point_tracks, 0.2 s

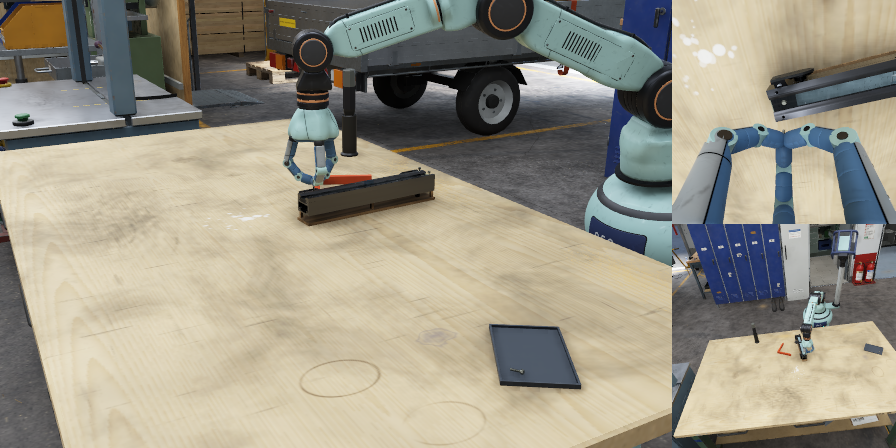R -42 -76 1390, 0 94 33, 98 7 -21, 0, tips 0 -8 132, 7 4 132, -6 4 132. Base. Camera 489, -1 -94 -34
0: (312.2, 121.4, 1.350)
1: (308.1, 182.9, 1.392)
2: (318.1, 183.6, 1.388)
3: (0.000, -0.008, 0.132)
4: (0.007, 0.004, 0.132)
5: (-0.006, 0.004, 0.132)
base: (0.000, 0.000, 0.000)

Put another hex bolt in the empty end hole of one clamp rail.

0: (311.3, 124.3, 1.358)
1: (307.3, 185.5, 1.400)
2: (317.3, 186.1, 1.396)
3: (0.000, -0.005, 0.130)
4: (0.003, 0.002, 0.129)
5: (-0.006, 0.003, 0.132)
